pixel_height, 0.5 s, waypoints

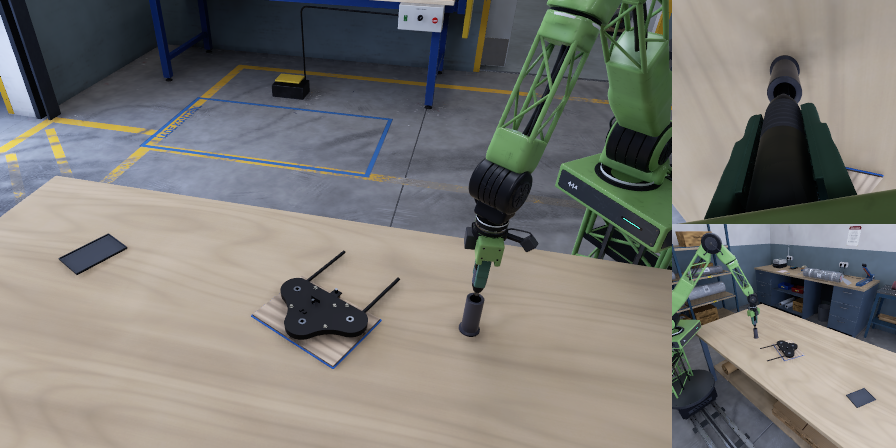R 308 773 865, -1 100 1, -15 1 -99, 30. Base. Camera 923, 0 59 81, 100 0 0

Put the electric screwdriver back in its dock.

R476290120500500501485
